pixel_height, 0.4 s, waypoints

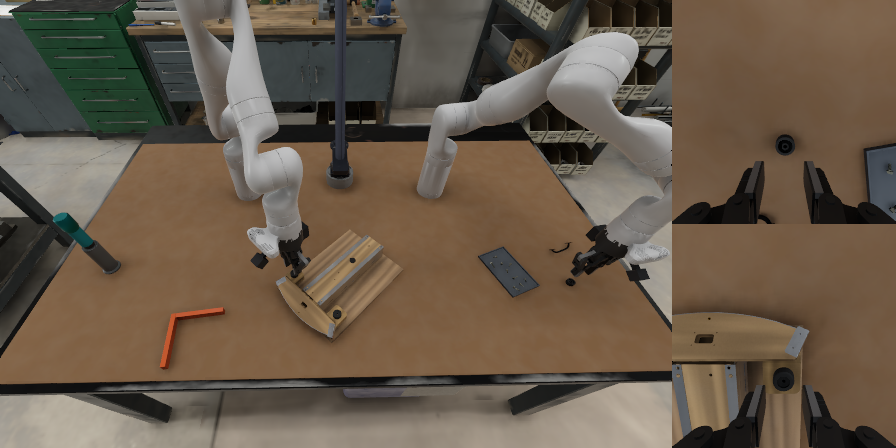R -112 668 436, 0 100 0, -71 0 70, 31. L 673 697 440, 0 100 0, -98 0 -19, 33. Camera 772, 0 76 65, 100 0 0

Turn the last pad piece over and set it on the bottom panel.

R291263104500500500500 L575276033
